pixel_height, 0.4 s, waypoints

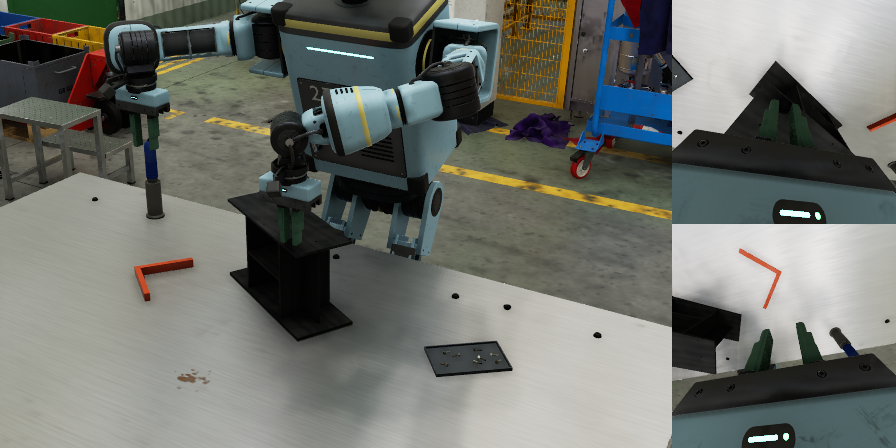R -407 670 1839, 0 100 0, -87 0 50, 34. L -81 756 1551, 0 100 0, -87 0 50, 16. Base. Camera 966, 0 42 91, 100 -1 0

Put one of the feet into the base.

R145141296500501500500 L290237208501499501497
